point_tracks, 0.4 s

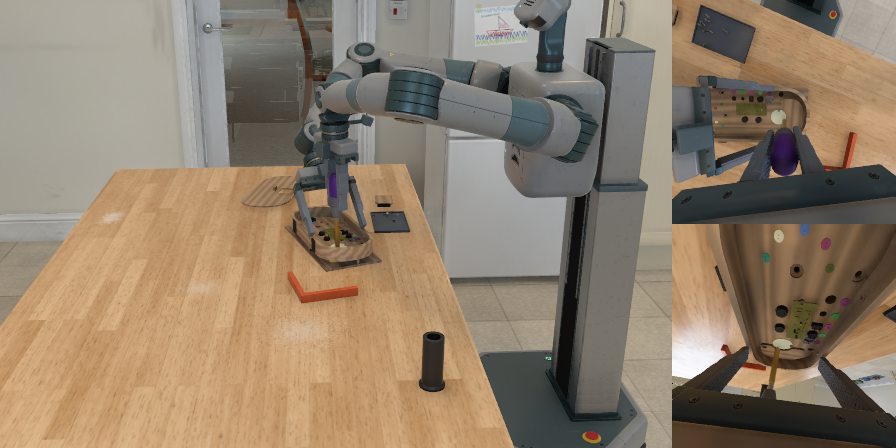R 3 6 2011, 27 89 -36, 93 -14 34, 128. L 3 -51 1944, 3 93 37, 53 30 -79, 34. Base. Camera 1562, -1 -93 -36
0: (323.3, 183.6, 2.054)
1: (308.3, 229.8, 1.985)
2: (363.1, 221.3, 2.036)
10: (334.8, 154.4, 1.899)
11: (342.4, 205.1, 1.922)
12: (330.5, 198.7, 1.966)
base: (0.000, 0.000, 0.000)

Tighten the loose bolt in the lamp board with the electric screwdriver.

0: (323.3, 183.6, 2.054)
1: (308.3, 229.8, 1.986)
2: (363.0, 221.2, 2.036)
10: (334.8, 156.0, 1.901)
11: (341.2, 206.0, 1.928)
12: (331.6, 200.8, 1.963)
